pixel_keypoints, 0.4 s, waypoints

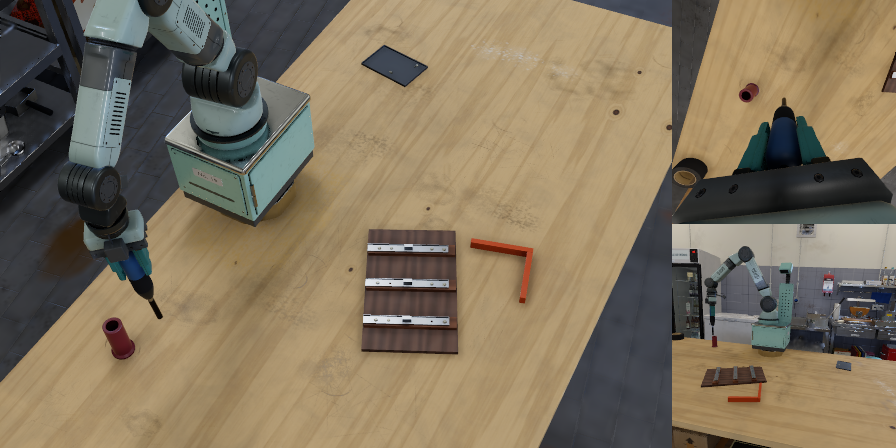R -358 78 1511, 13 63 77, 98 -21 0, 35. Camera 1465, -6 -64 -77

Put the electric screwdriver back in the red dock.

R230499505246564505256561505
